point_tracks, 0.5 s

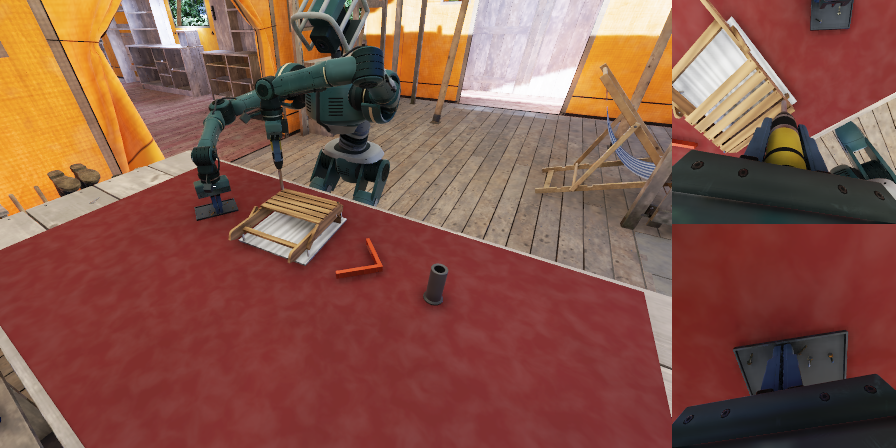R -431 -52 1111, 2 82 57, -87 29 -39, 2. L -195 -231 1009, 2 82 57, -18 -56 81, 34. Base. Camera 598, -2 -82 -57
0: (209.7, 179.5, 1.043)
1: (221.2, 208.0, 1.115)
2: (215.1, 209.6, 1.107)
10: (271.7, 117.7, 0.941)
11: (276.6, 151.3, 1.031)
12: (276.9, 157.3, 0.987)
base: (0.000, 0.000, 0.000)

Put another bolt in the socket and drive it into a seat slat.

0: (209.7, 179.8, 1.043)
1: (221.4, 208.2, 1.116)
2: (214.9, 209.9, 1.107)
10: (271.9, 118.7, 0.943)
11: (276.8, 154.0, 1.019)
12: (276.9, 156.2, 1.003)
